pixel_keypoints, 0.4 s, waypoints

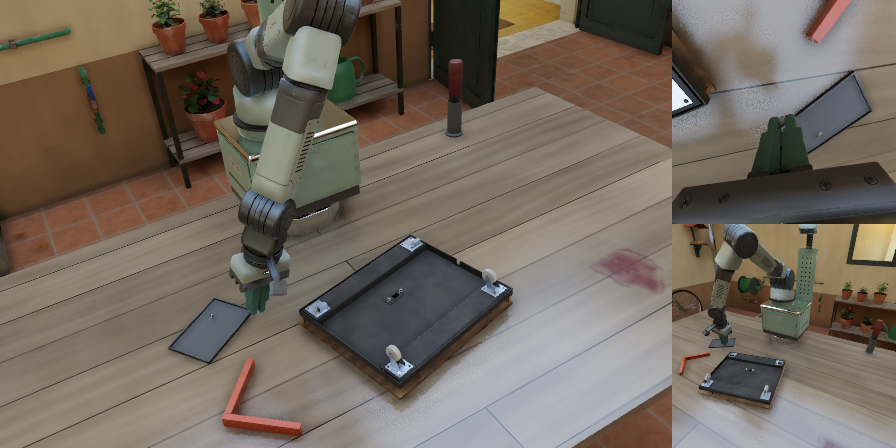R -149 149 1193, -17 76 63, -82 25 -51, 6. Camera 869, -9 -81 -58

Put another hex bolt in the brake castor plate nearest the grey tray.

R442504532456589504448595506
